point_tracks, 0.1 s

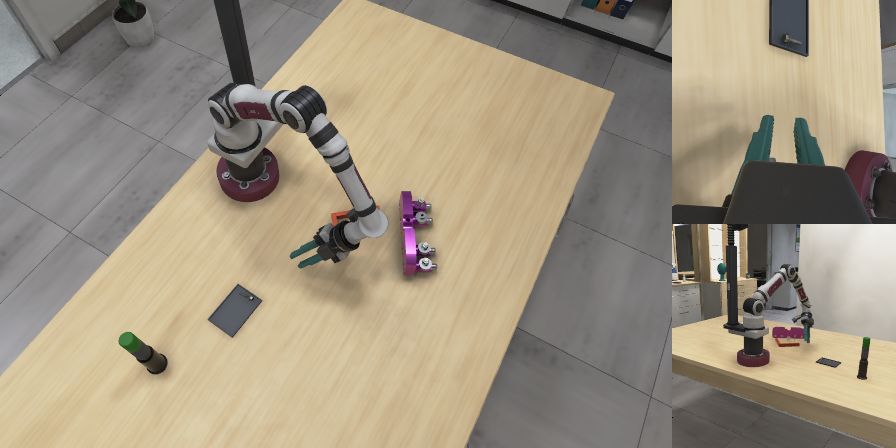R -89 85 1198, -70 36 62, -61 -75 -26, 20. Camera 1158, 0 -50 -87
0: (332.6, 241.6, 1.124)
1: (303.4, 264.2, 1.204)
2: (292.8, 252.0, 1.193)

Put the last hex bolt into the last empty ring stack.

0: (320.3, 251.0, 1.113)
1: (291.6, 271.6, 1.195)
2: (283.7, 256.9, 1.192)
